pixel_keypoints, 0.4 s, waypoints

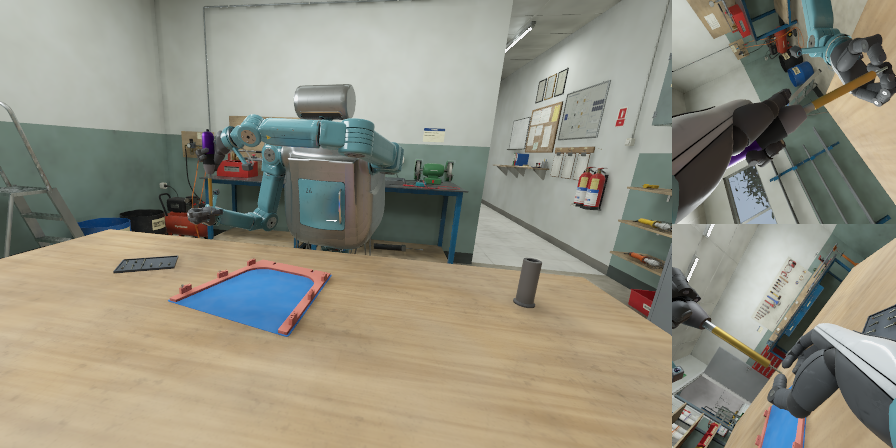R -380 -32 937, 77 0 -64, -63 16 -76, 5, tips 18 33 106, 18 62 108, 7 43 74. L -426 -185 884, -90 39 -20, 31 22 -93, 0, tips 66 -95 79, 21 -30 75, 5 -28 62. Base. Camera 353, 4 -97 -24

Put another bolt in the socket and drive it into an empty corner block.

R354485514374484512370486520t499503500i500497500m500500500 L403390496363412488364411497t498500501i501500493m500496496 B500500500
